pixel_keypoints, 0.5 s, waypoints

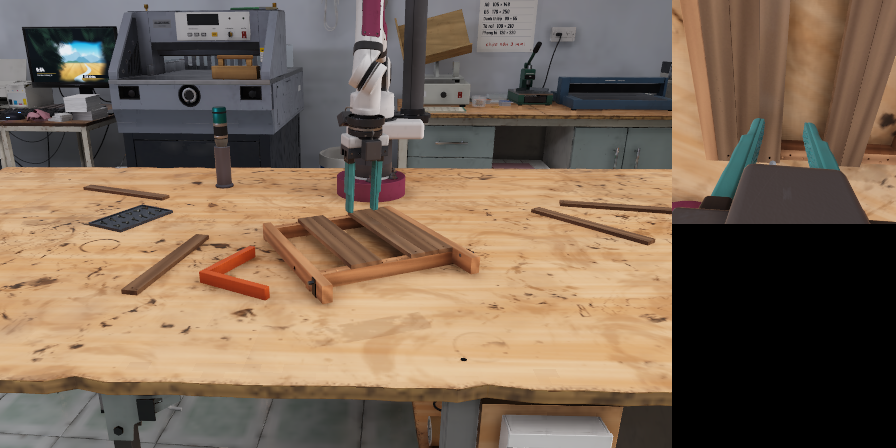R 50 -38 1079, -2 93 37, -93 11 -35, 40. Camera 384, -1 -94 -33

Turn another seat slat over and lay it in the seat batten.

R422380512440474480408474499
